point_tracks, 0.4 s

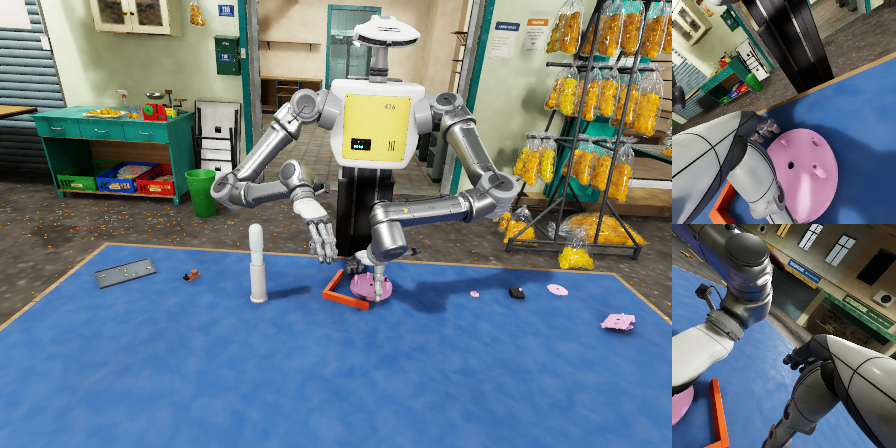R -34 76 947, 10 99 12, 39 8 -92, 104, tips 9 -10 133, 25 112 135, 6 113 135, -11 113 131. L 94 179 1076, -5 90 43, 38 42 -82, 104, tips 7 25 126, 25 -127 125, 7 -127 126, -12 -128 122. Base. Camera 628, 5 -90 -43
0: (317.0, 206.2, 0.933)
1: (313.7, 249.2, 1.004)
2: (330.8, 256.4, 0.890)
3: (0.009, -0.010, 0.133)
4: (0.025, 0.112, 0.135)
5: (0.006, 0.113, 0.135)
6: (-0.011, 0.113, 0.131)
10: (370.9, 248.5, 1.024)
11: (377.2, 296.6, 1.025)
12: (357.9, 273.0, 1.127)
13: (0.007, 0.025, 0.126)
14: (0.025, -0.127, 0.125)
15: (0.007, -0.127, 0.126)
16: (-0.012, -0.128, 0.122)
base: (0.000, 0.000, 0.000)

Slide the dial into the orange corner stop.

0: (317.1, 206.2, 0.933)
1: (313.8, 249.2, 1.004)
2: (330.9, 256.5, 0.890)
5: (0.007, 0.113, 0.135)
10: (374.8, 246.9, 1.028)
11: (381.0, 294.8, 1.029)
12: (361.5, 271.5, 1.131)
13: (0.007, 0.026, 0.126)
15: (0.006, -0.128, 0.126)
16: (-0.011, -0.128, 0.122)
